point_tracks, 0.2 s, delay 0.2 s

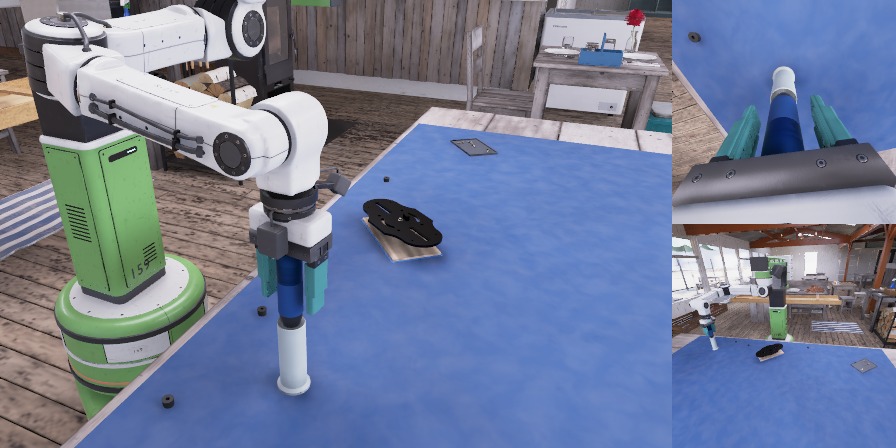R -58 92 696, -1 89 45, 84 25 -47, 62. Base. Camera 557, 0 -89 -46
0: (288.7, 210.5, 0.642)
1: (267.0, 282.8, 0.716)
2: (317.2, 302.2, 0.677)
base: (0.000, 0.000, 0.000)

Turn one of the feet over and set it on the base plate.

0: (287.4, 191.2, 0.631)
1: (265.7, 266.7, 0.705)
2: (316.1, 285.8, 0.665)
